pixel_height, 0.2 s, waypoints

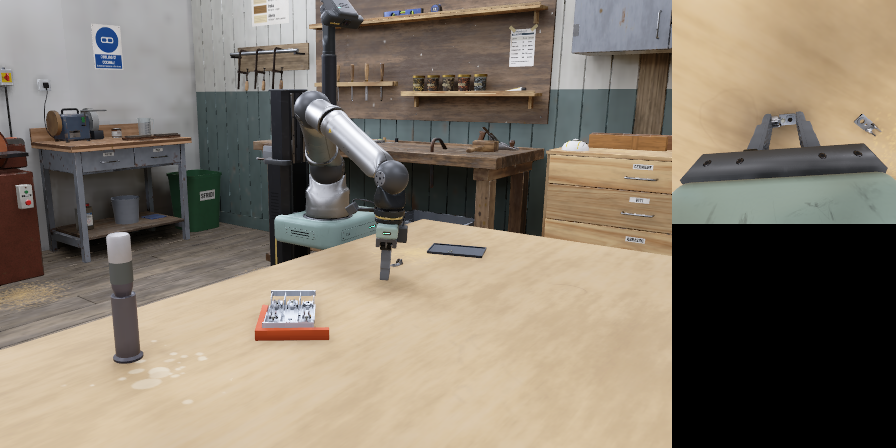R 113 411 1337, -5 100 1, 14 0 99, 34. Base. Camera 430, 0 22 98, 100 0 0

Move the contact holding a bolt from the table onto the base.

R384260046500500500497
